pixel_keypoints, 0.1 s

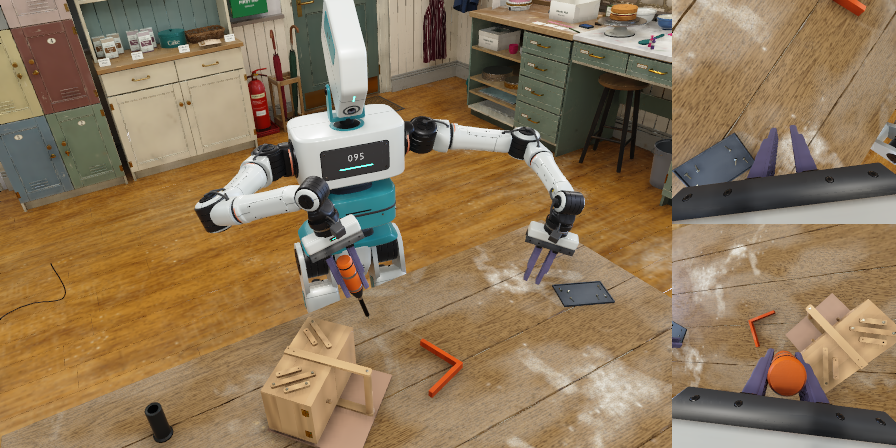R 45 147 1224, 37 82 44, -90 44 -7, 37. L 572 155 1515, -16 81 56, -93 -31 19, 23. Base. Camera 1854, -8 -83 -55

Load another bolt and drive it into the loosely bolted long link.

R485530486504595481496600480 L722526509704573507715576510 B500500500
